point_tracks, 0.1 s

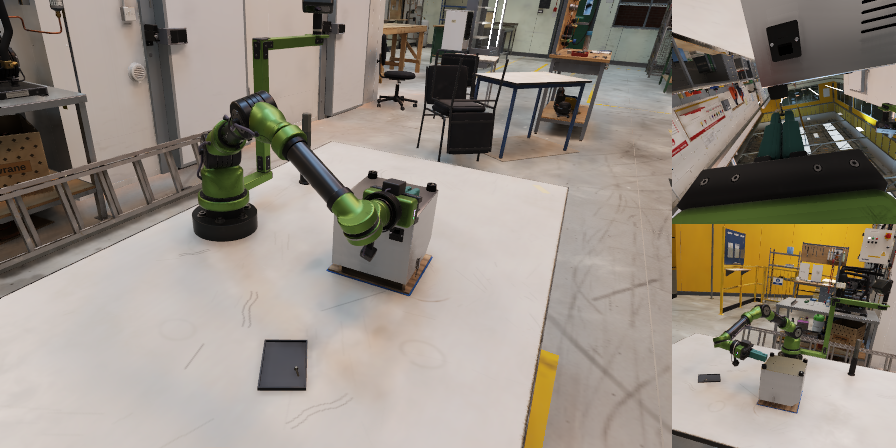R 147 -56 882, 50 -25 83, -86 -26 44, 6. Camera 563, 5 -89 -45
0: (384.7, 207.9, 0.782)
1: (415.7, 196.0, 0.876)
2: (403.3, 192.9, 0.887)

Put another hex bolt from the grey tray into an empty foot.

0: (383.1, 211.9, 0.783)
1: (412.8, 199.2, 0.878)
2: (403.3, 196.8, 0.887)
